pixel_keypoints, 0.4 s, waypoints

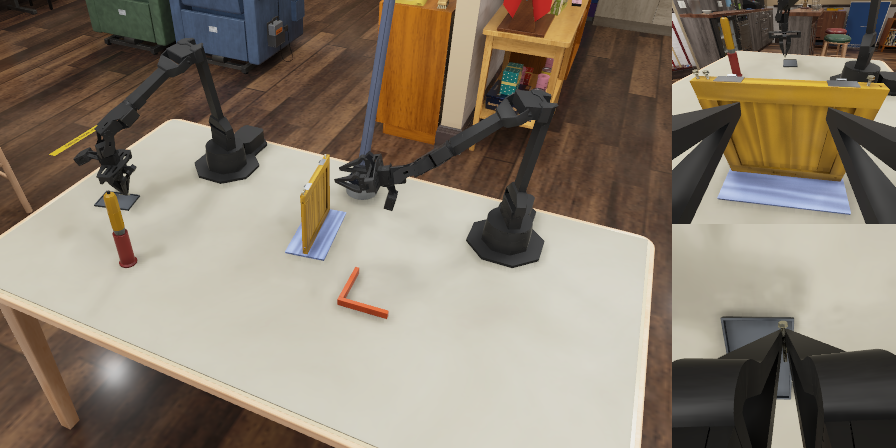R -633 -96 1770, 5 78 62, -13 62 -78, 2. L 15 -130 1584, -96 7 28, 20 -55 81, 64. Camera 1843, 0 -79 -62

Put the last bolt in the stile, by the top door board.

R312388472334434471333438475 L548420500507416498501437502
